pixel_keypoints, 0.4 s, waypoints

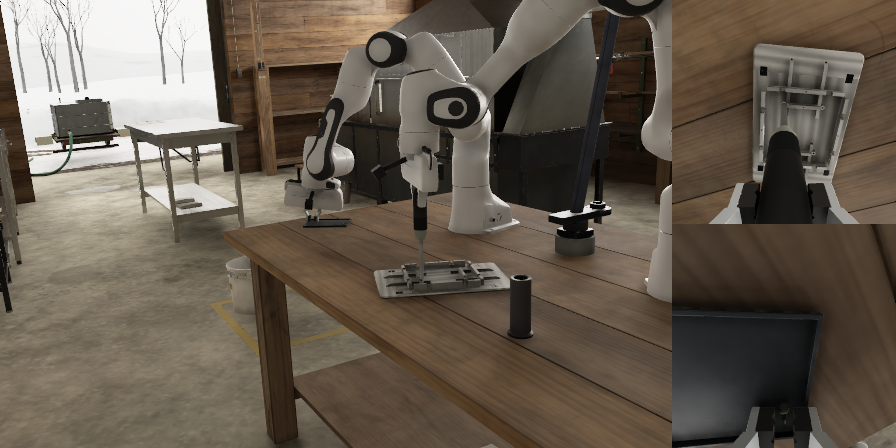R -80 -23 2208, -7 96 25, -99 -10 11, 12. L 189 -56 1462, 2 97 23, -12 -23 97, 31. Camera 523, -6 -97 -24

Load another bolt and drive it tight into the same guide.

R478438500 L583384500581461490583464511
